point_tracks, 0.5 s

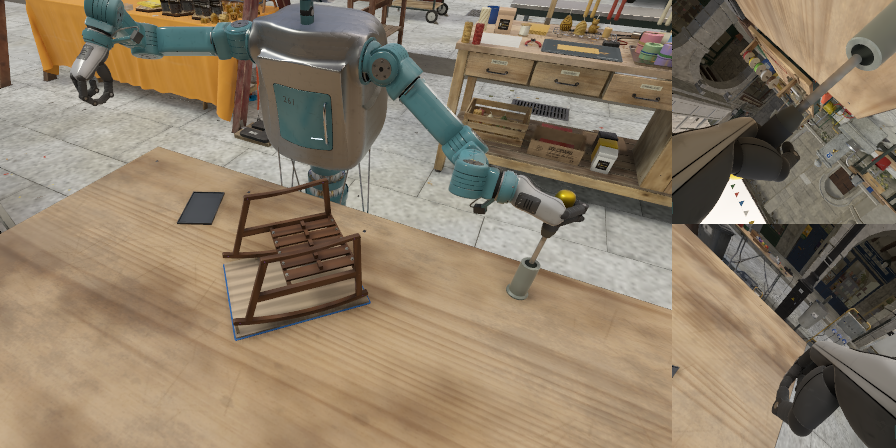R -589 -301 945, -1 76 65, -46 57 -68, 0, tips 18 42 106, 19 52 107, 6 45 65. L 480 -38 723, 97 -12 19, -22 -62 75, 0, tips 35 -63 103, 20 -36 69, 5 -36 68. Base. Camera 678, 1 -76 -65
0: (81.1, 53.6, 0.867)
1: (104.9, 102.4, 0.952)
2: (97.9, 105.2, 0.938)
3: (0.018, 0.042, 0.106)
4: (0.019, 0.052, 0.107)
5: (0.006, 0.045, 0.065)
10: (529.0, 210.2, 0.701)
11: (579.8, 200.3, 0.731)
12: (587.2, 206.3, 0.716)
13: (0.035, -0.063, 0.103)
14: (0.020, -0.036, 0.069)
15: (0.005, -0.036, 0.068)
base: (0.000, 0.000, 0.000)

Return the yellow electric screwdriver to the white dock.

0: (81.1, 53.5, 0.867)
1: (104.9, 102.3, 0.952)
2: (97.9, 105.1, 0.938)
3: (0.018, 0.044, 0.105)
4: (0.020, 0.050, 0.107)
10: (519.0, 231.1, 0.737)
11: (567.5, 221.2, 0.768)
12: (574.4, 227.3, 0.753)
13: (0.034, -0.065, 0.102)
14: (0.022, -0.046, 0.056)
15: (0.006, -0.047, 0.057)
